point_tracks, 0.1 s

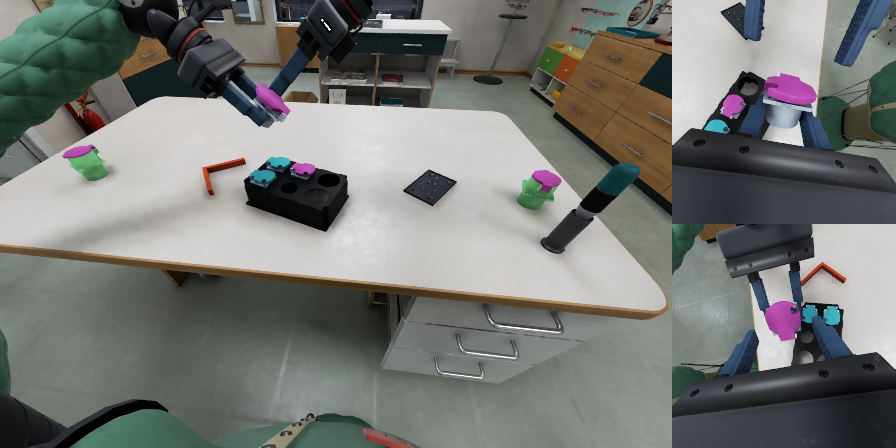R -80 -239 402, -70 43 57, 11 -72 69, 72. L -132 -203 446, 70 56 45, -11 70 -70, 42. Base. Camera 455, 0 -70 -72
0: (337.9, 8.4, 0.335)
1: (278.0, 85.7, 0.371)
2: (292.2, 68.3, 0.434)
10: (199.6, 53.2, 0.393)
11: (256.3, 117.7, 0.425)
12: (267.4, 104.4, 0.468)
base: (0.000, 0.000, 0.000)

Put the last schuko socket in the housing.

0: (337.8, 8.3, 0.334)
1: (277.9, 85.7, 0.371)
2: (292.2, 68.2, 0.434)
10: (202.8, 46.3, 0.385)
11: (261.4, 111.0, 0.420)
12: (270.9, 99.8, 0.456)
